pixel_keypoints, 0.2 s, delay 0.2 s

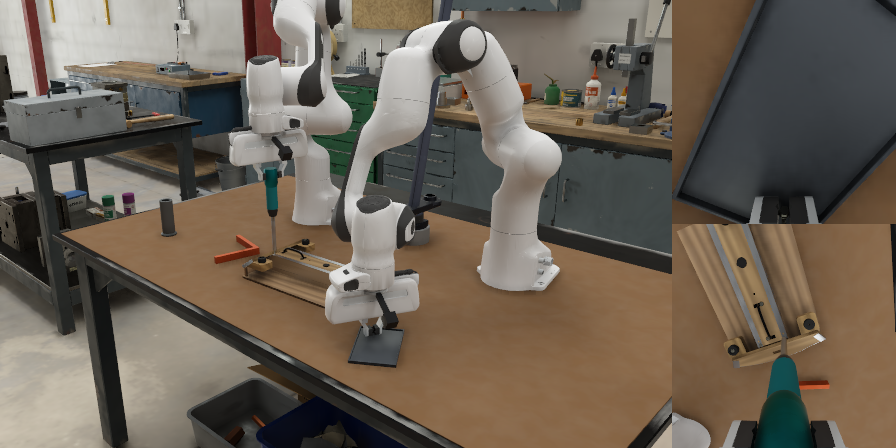R -164 -126 1659, 4 96 29, -86 18 -47, 34. L 78 223 1401, 1 94 33, -95 11 -29, 7. Camera 686, -1 -95 -33

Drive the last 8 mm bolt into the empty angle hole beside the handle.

R431352500438423495431424505 L536577500532655500540653499
